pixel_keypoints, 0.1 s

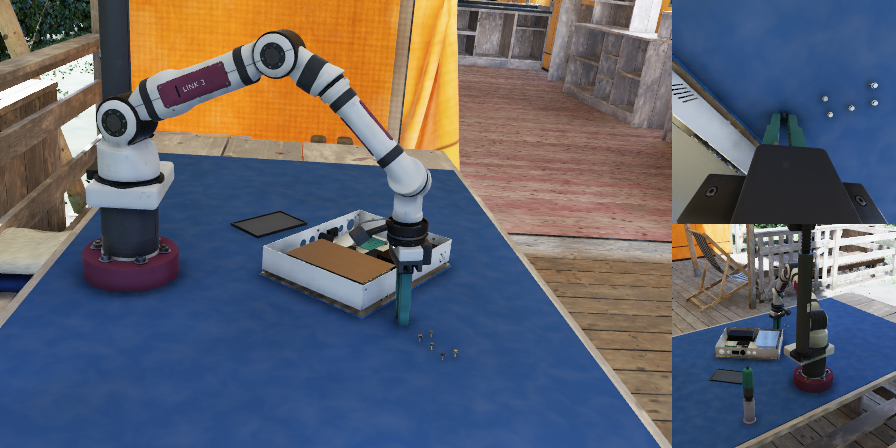R 113 155 1160, -1 93 35, 13 35 -93, 11. Camera 557, 8 -93 -35

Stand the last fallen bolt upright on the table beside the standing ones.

R568538500563628498566639502
